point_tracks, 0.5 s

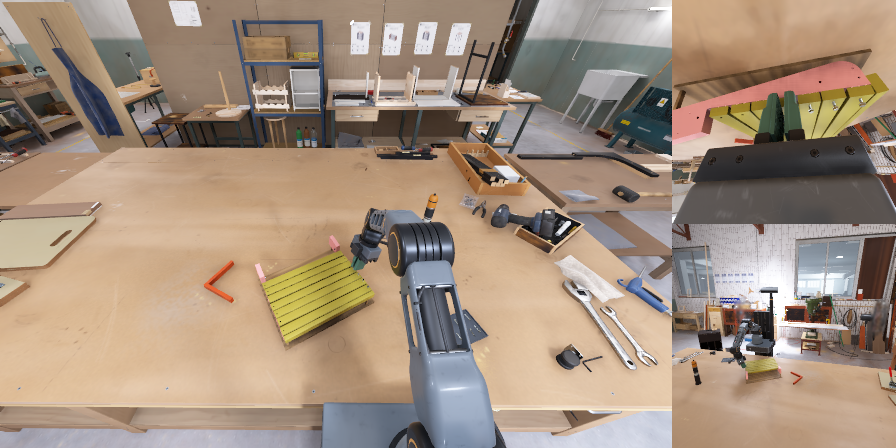R 78 146 867, -29 83 48, 50 56 -66, 6. Base. Camera 1507, 0 -76 -65
0: (369.0, 237.0, 0.810)
1: (354.9, 261.6, 0.876)
2: (359.0, 266.4, 0.858)
base: (0.000, 0.000, 0.000)

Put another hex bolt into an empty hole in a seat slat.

0: (369.1, 237.4, 0.811)
1: (355.6, 262.5, 0.875)
2: (358.7, 266.2, 0.862)
